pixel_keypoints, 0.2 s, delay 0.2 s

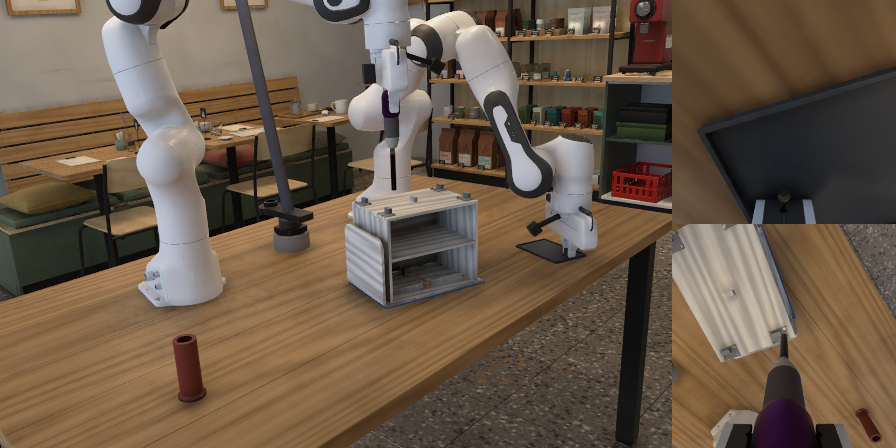R 110 -237 1276, 8 95 30, 9 29 -95, 36. L 576 67 1590, 5 95 29, -12 -29 95, 2. Camera 1343, -6 -95 -30

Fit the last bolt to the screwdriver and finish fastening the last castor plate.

R552222503553313499556317507 L733465498729534496732537500
